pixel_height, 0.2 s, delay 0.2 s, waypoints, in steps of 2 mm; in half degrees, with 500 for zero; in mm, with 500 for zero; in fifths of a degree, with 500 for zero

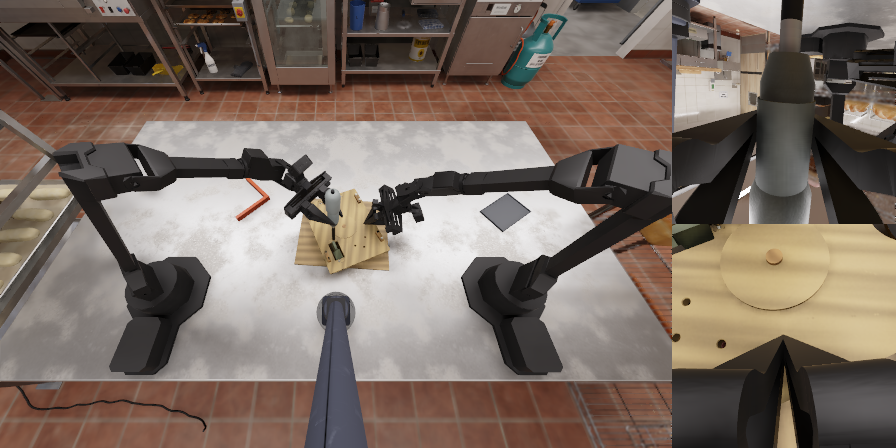R 99 603 354, -58 82 -3, -4 0 100, 0. L -1 477 296, 76 18 -63, 64 0 77, 29. Head 0 60. Camera 1412, 0 87 50, 100 0 0

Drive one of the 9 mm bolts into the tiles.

R367222405500499499500 L334217466500500500490 E499500
